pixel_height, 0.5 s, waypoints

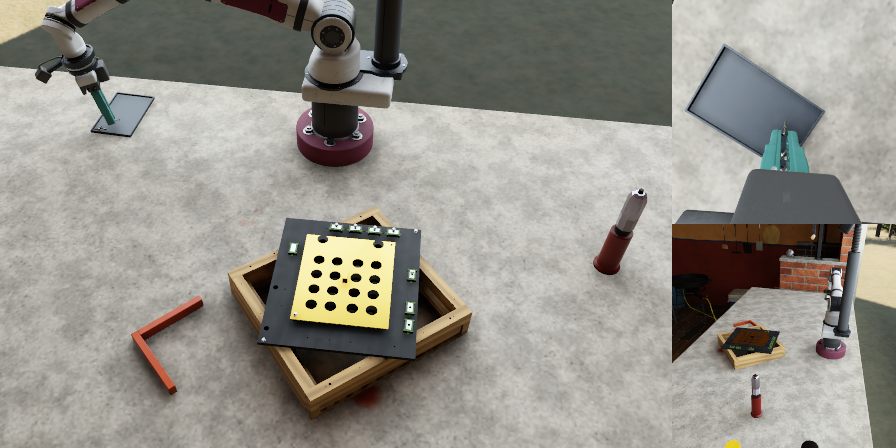R -511 937 1198, 15 99 3, 30 -1 -95, 6. Camera 966, 0 73 68, 100 0 0

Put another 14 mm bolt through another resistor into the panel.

R098109078504470499494
